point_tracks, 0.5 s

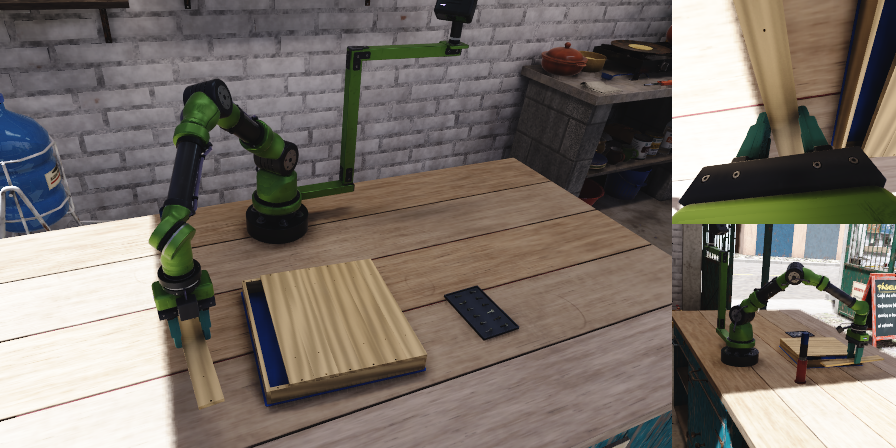R -264 202 890, -2 84 55, 91 -21 36, 40. Camera 751, 5 -84 -55
0: (180.9, 283.0, 0.824)
1: (173.9, 338.1, 0.879)
2: (207.3, 328.4, 0.901)

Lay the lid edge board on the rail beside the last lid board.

0: (240.1, 266.4, 0.874)
1: (243.1, 315.5, 0.940)
2: (254.1, 312.8, 0.945)
